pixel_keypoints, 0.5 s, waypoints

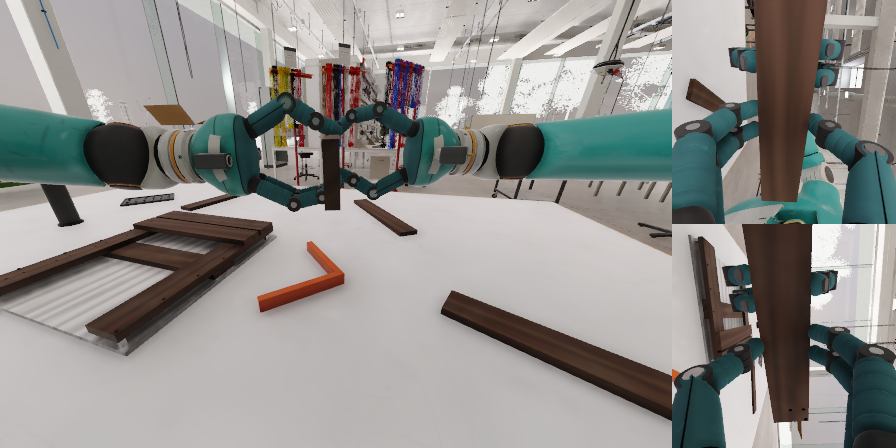R 10 -96 306, -100 0 0, 0 -93 -38, 40, tips 0 -27 144, 12 30 146, -12 30 146. L -7 -78 258, 100 -1 0, -1 -92 -39, 40, tips 0 29 145, 12 -29 146, -12 -29 146. Base. Head 0 22. Camera 224, 0 -93 -37

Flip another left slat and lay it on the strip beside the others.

R598393500511430503512355497t500498500i500502500m500502500 L390399500492366512493428489t500469487i500526492m500525492 B500500500
